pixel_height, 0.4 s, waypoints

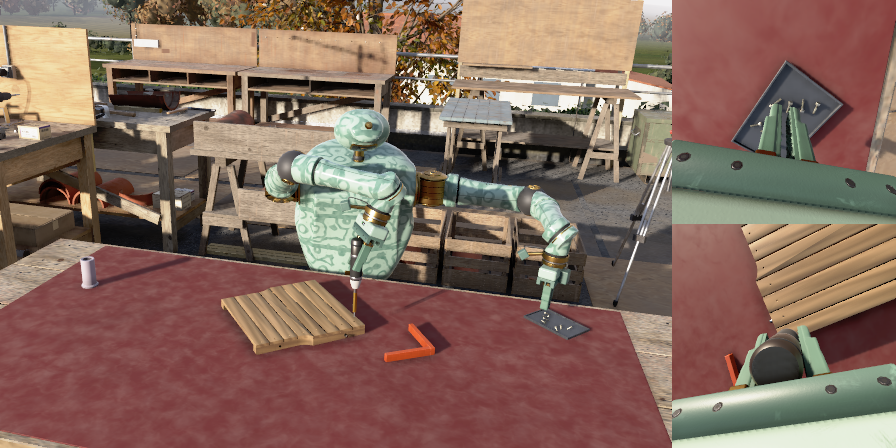R 69 633 1501, -36 93 -11, -29 0 96, 32. L 605 772 1581, -5 100 0, 55 3 83, 7. Base. Camera 826, 1 33 94, 100 -3 0

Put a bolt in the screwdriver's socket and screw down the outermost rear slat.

R354263192500500500468 L549310033500504496501
